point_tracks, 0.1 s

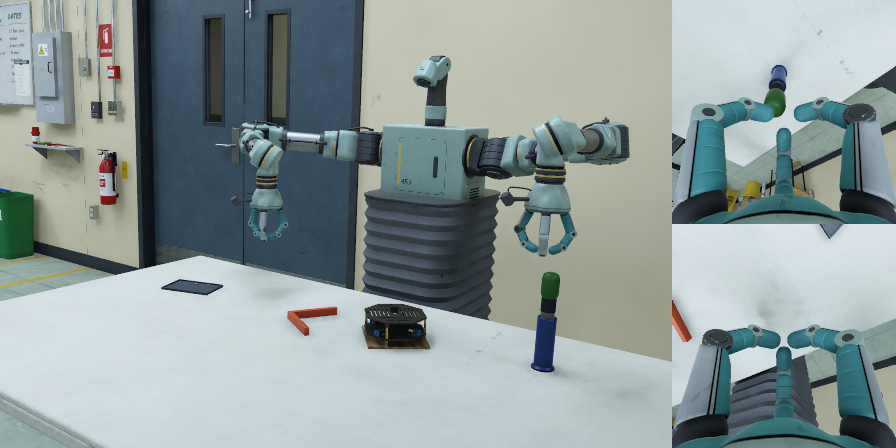R -198 45 1847, -2 98 18, 10 -18 98, 10, tips 0 -13 133, 11 7 133, -11 6 133. L 427 62 1342, -4 98 18, -65 -16 74, 26, tips 0 21 132, 18 -11 132, -18 -10 132. Base. Camera 538, 3 -98 -18
0: (265.6, 197.0, 1.825)
1: (264.4, 239.8, 1.833)
2: (266.5, 237.7, 1.862)
3: (0.000, -0.013, 0.133)
4: (0.011, 0.007, 0.133)
5: (-0.011, 0.006, 0.133)
10: (547.2, 195.7, 1.320)
11: (531.9, 251.1, 1.359)
12: (551.5, 255.4, 1.325)
13: (0.000, 0.021, 0.132)
14: (0.018, -0.011, 0.132)
15: (-0.018, -0.010, 0.132)
base: (0.000, 0.000, 0.000)

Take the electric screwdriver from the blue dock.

0: (265.6, 197.0, 1.825)
1: (264.4, 239.9, 1.832)
2: (266.5, 237.7, 1.862)
10: (557.4, 198.8, 1.311)
11: (541.6, 254.5, 1.349)
12: (561.8, 258.8, 1.316)
14: (0.018, -0.010, 0.132)
15: (-0.017, -0.010, 0.132)
